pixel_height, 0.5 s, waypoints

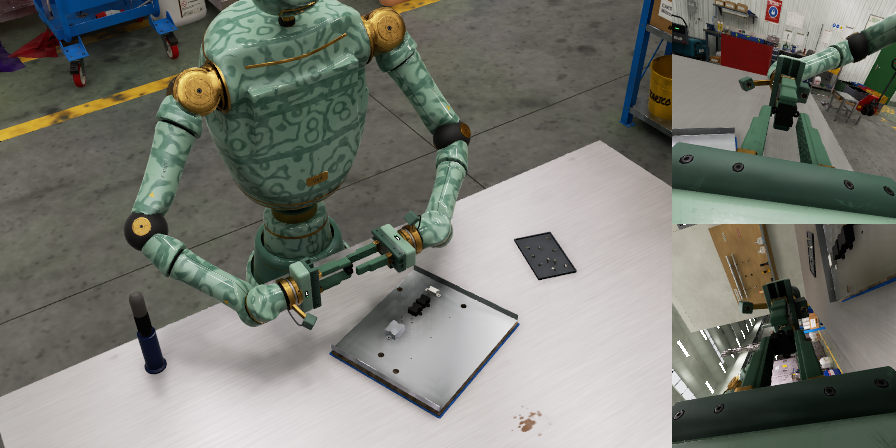R -49 1241 1330, 87 0 50, 0 100 1, 26. L -23 1240 1344, -87 0 -50, -50 0 87, 31. Base. Camera 1380, -4 64 77, 100 5 0

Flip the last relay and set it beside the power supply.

R343268139500500500495 L351265140501500500500 B500500500
